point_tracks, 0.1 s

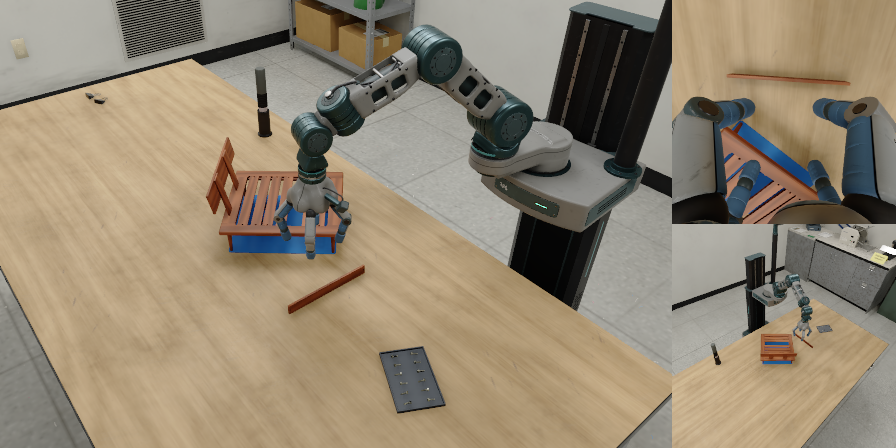R -52 26 1376, -1 78 62, -100 -4 3, 98, tips 0 -59 158, 59 0 158, 0 58 158, -58 0 158. Base. Camera 1746, 0 -79 -61
0: (311.4, 191.0, 1.302)
1: (337.8, 235.3, 1.375)
2: (286.1, 233.2, 1.378)
3: (0.000, -0.059, 0.158)
4: (0.059, 0.000, 0.158)
5: (0.000, 0.058, 0.158)
6: (-0.058, 0.000, 0.158)
base: (0.000, 0.000, 0.000)

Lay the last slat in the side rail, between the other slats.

0: (313.6, 195.2, 1.291)
1: (341.0, 240.7, 1.359)
2: (289.0, 237.6, 1.369)
